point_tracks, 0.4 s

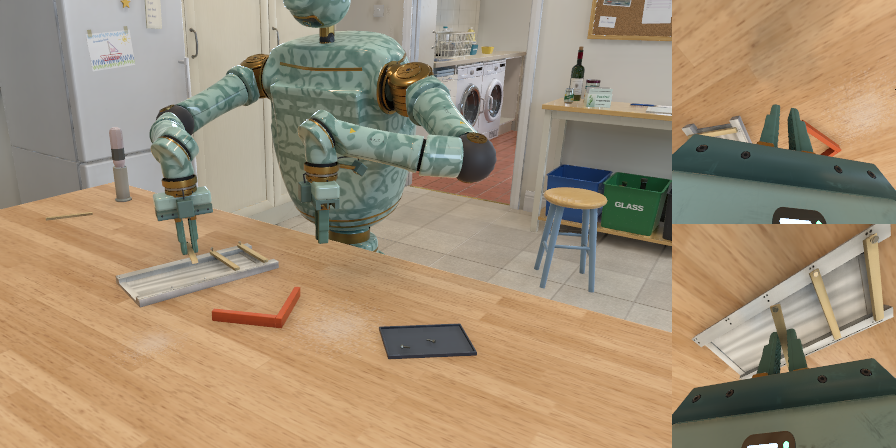R -309 49 1236, 6 95 31, 93 -17 33, 11. L -29 24 1198, 0 94 34, 24 33 -92, 13. Base. Camera 1286, 1 -94 -33
0: (180.3, 191.3, 1.198)
1: (180.9, 247.6, 1.231)
2: (195.7, 244.9, 1.241)
10: (320.6, 177.6, 1.158)
11: (322.6, 237.3, 1.183)
12: (319.2, 231.8, 1.214)
base: (0.000, 0.000, 0.000)

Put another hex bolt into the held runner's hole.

0: (183.1, 199.9, 1.198)
1: (183.9, 255.5, 1.232)
2: (192.8, 253.3, 1.243)
10: (320.4, 177.6, 1.158)
11: (322.4, 237.3, 1.183)
12: (319.0, 231.8, 1.214)
